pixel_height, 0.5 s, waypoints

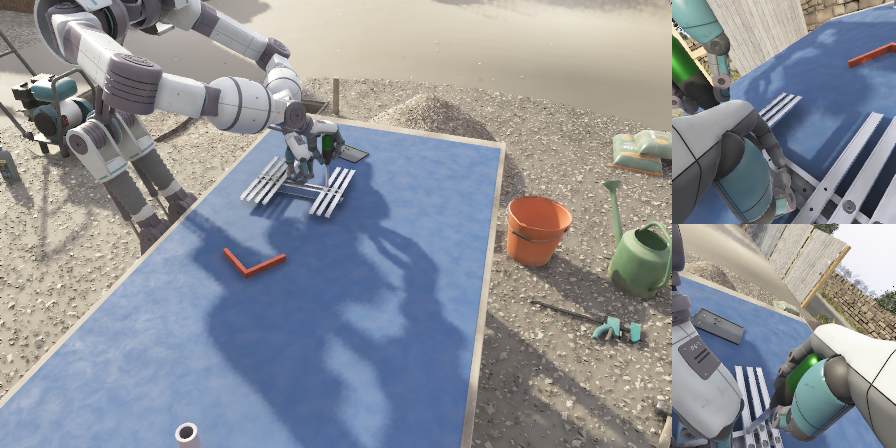R -17 814 1484, 16 98 10, 78 -19 60, 21, tips 22 36 153, 34 77 155, 8 77 154. L -116 932 1511, -6 98 -20, -68 11 72, 0, tips 24 -44 133, 27 -72 135, 9 -54 93. Base. Camera 968, 1 59 81, 100 -2 0

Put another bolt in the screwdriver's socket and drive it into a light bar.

R326155156500498501486t505529490i497481493m500491496 L297184026500500500501i501500500m500500500 B500500500
